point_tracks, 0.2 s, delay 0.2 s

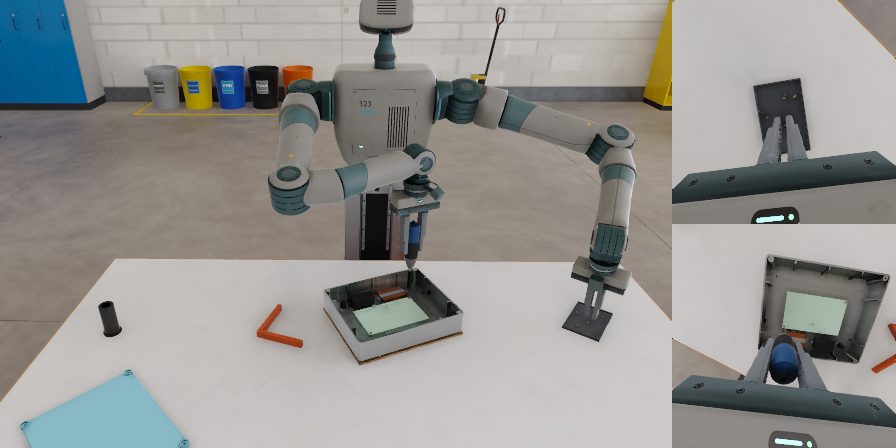R 211 65 1406, 0 89 46, -92 18 -34, 37. L 705 244 1389, 13 79 60, 77 29 -57, 9. Base. Camera 896, -1 -89 -46
0: (413.5, 207.4, 1.351)
1: (419.4, 244.3, 1.415)
2: (401.7, 248.2, 1.396)
10: (598.0, 279.9, 1.317)
11: (595.9, 313.5, 1.381)
12: (584.8, 309.3, 1.397)
base: (0.000, 0.000, 0.000)

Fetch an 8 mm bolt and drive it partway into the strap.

0: (413.5, 207.0, 1.350)
1: (413.7, 245.1, 1.408)
2: (407.5, 246.5, 1.402)
10: (597.3, 282.8, 1.323)
11: (595.3, 316.1, 1.387)
12: (584.1, 311.9, 1.403)
